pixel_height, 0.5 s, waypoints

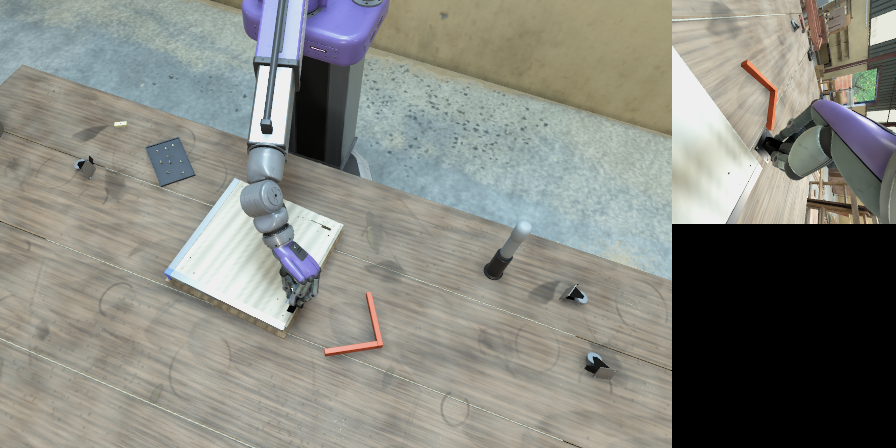R -30 999 443, -18 86 -48, 93 -1 -37, 11, tips 16 34 122, 24 59 122, 6 60 123, -8 28 64, -17 31 56. Base. Camera 1107, 5 85 53, 100 -5 0

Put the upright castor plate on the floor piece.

R278298094501507501489t502517494i499493498m500491496r500500499l500500501
